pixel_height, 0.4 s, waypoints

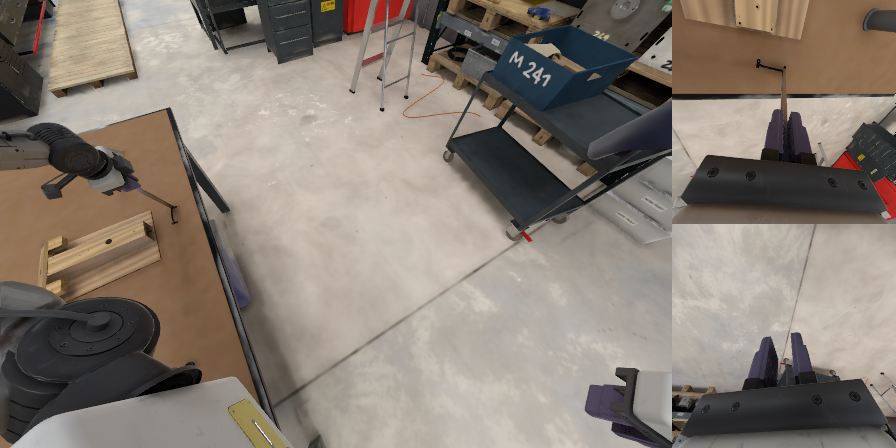R 355 369 -64, 0 100 0, -77 0 64, 20. L -556 470 397, -15 94 30, -47 -33 82, 7. Base. Head 40 60. Camera 682, 0 87 50, 100 0 0

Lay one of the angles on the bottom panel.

R612411312 L125179223498500499493 B500500500 E500500
